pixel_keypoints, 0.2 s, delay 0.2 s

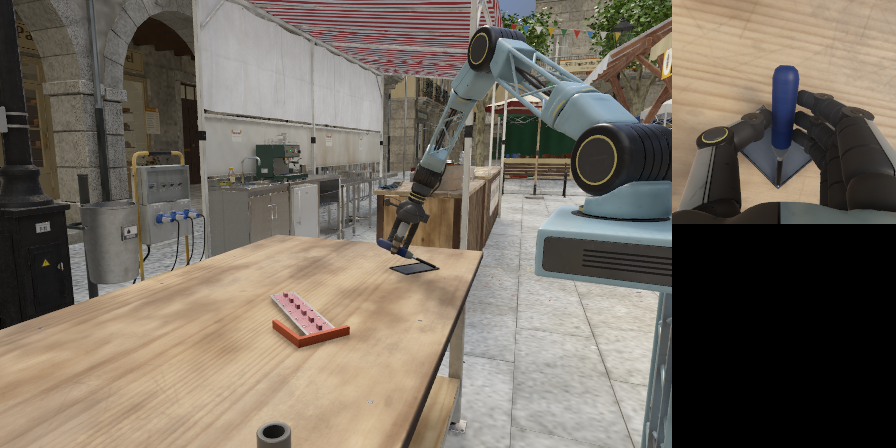R 215 81 1607, -35 90 25, 26 -17 95, 25, tips 0 -26 175, 30 23 178, 0 22 178, -30 22 178. Base. Camera 1177, 0 -99 -16

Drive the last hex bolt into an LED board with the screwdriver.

R574488499560534504561532495t500525490i500486495m500485495r500485495 B500500500
